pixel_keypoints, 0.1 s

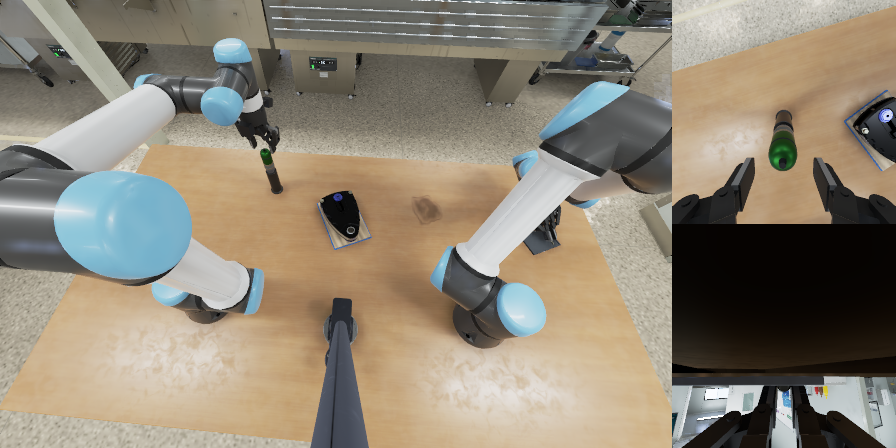R 757 33 919, 33 94 2, 93 -33 18, 13. L -235 -254 831, 0 47 88, 94 30 -16, 60. Camera 846, 0 -48 -88

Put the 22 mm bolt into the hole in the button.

R701464494709513495714510493
